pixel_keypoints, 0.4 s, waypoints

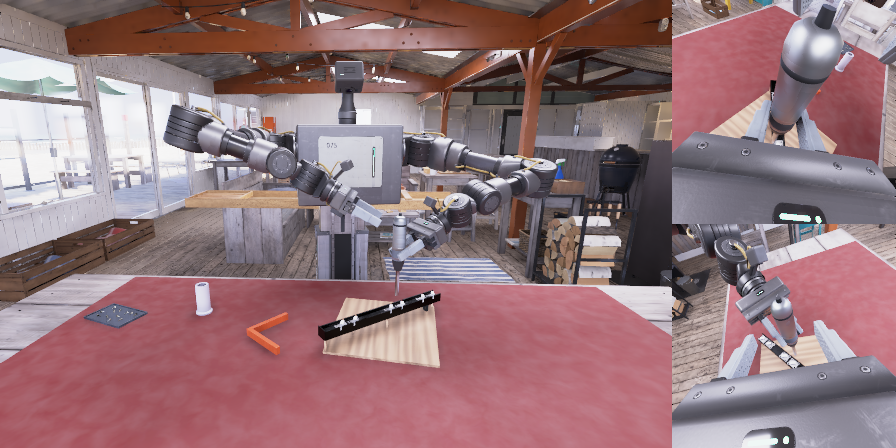R 105 -16 956, 86 51 -1, -15 23 -96, 80. L 163 76 968, -82 54 -20, -37 -22 90, 35. Base. Camera 527, 0 -97 -24

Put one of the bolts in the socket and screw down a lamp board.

R492456502532484502527502506 L595505500558539484562542517 B500500500
